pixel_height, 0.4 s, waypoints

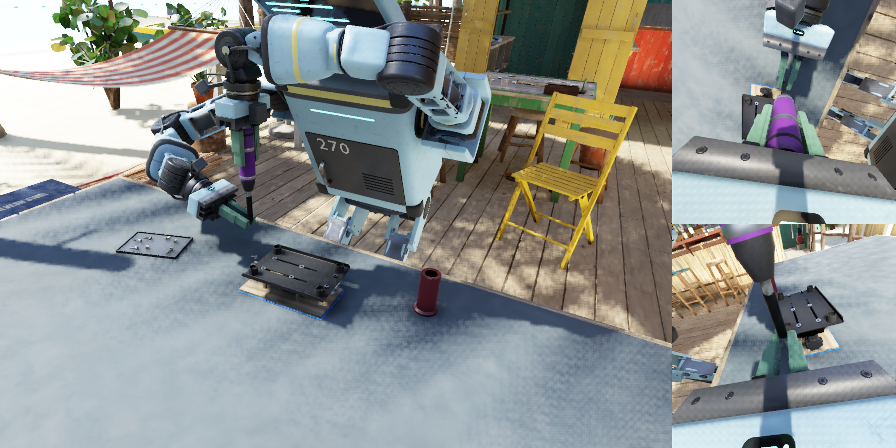R -180 459 864, 84 29 -45, -47 0 -88, 12. L -171 311 860, 0 100 0, 48 0 88, 33. Base. Camera 566, 2 47 88, 100 -4 0

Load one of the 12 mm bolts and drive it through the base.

R245220106500500500499 L253155263500500500467 B500500500
